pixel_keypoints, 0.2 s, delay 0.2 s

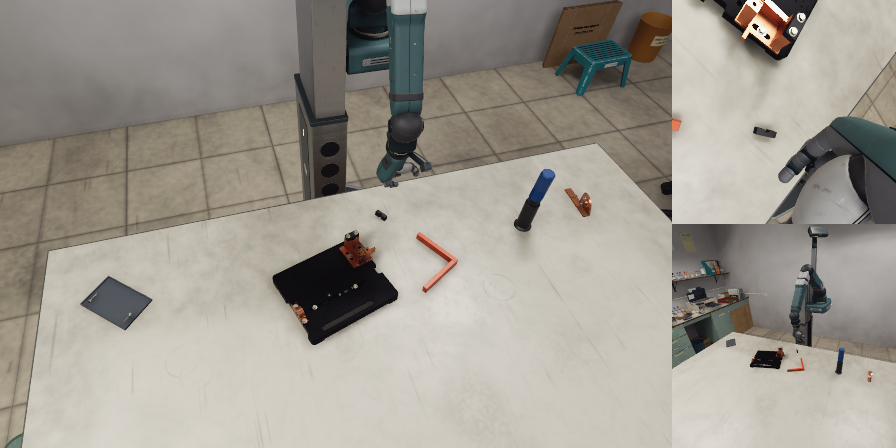R 183 -121 1281, 55 18 81, -79 41 45, 29, tips 15 16 124, 15 78 126, 7 43 74. Base. Camera 1047, 0 -65 -76

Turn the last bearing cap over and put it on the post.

R546417504571428510559442503t500500500i500501500m500500500
